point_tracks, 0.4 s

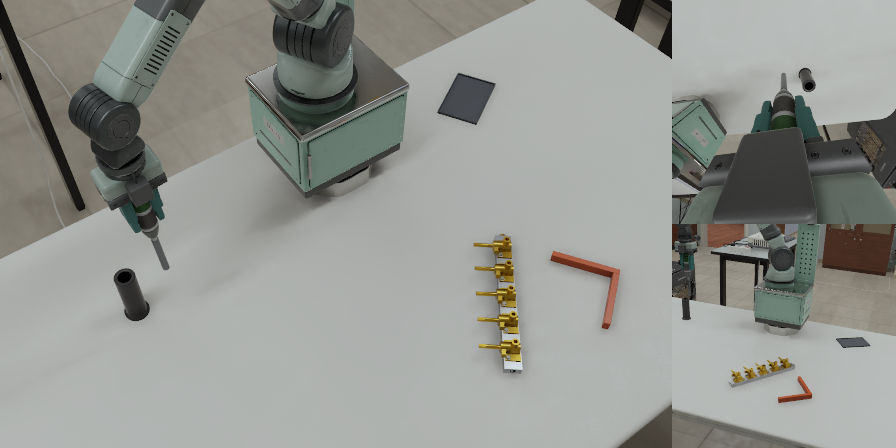R -304 -13 1240, 5 60 80, -82 48 -31, 32. Camera 1276, 0 -61 -79
0: (124.0, 165.3, 1.144)
1: (158.7, 207.4, 1.248)
2: (129.6, 223.0, 1.232)

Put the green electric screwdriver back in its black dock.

0: (82.8, 165.9, 1.167)
1: (114.1, 210.5, 1.268)
2: (90.1, 222.1, 1.253)
